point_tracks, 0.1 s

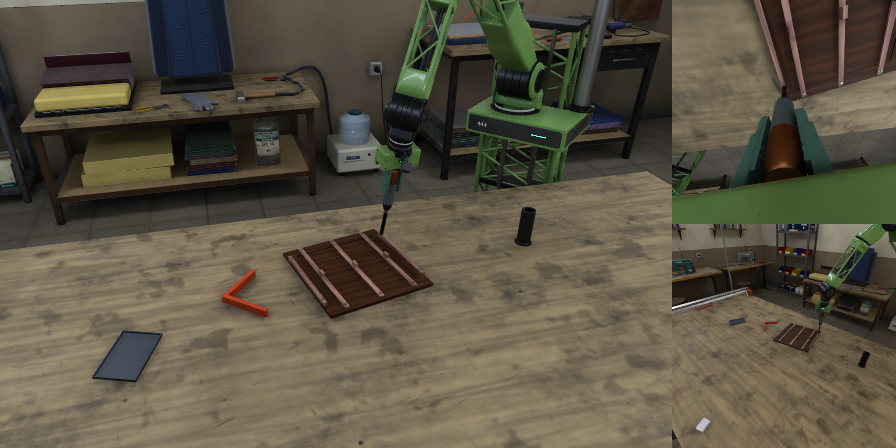R 151 -91 1559, -11 79 60, -91 16 -38, 30. Base. Camera 874, -1 -87 -50
0: (397.1, 153.0, 1.487)
1: (397.1, 189.1, 1.569)
2: (381.4, 191.6, 1.549)
base: (0.000, 0.000, 0.000)

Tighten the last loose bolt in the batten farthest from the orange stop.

0: (403.2, 156.9, 1.478)
1: (399.5, 192.4, 1.561)
2: (387.0, 194.2, 1.545)
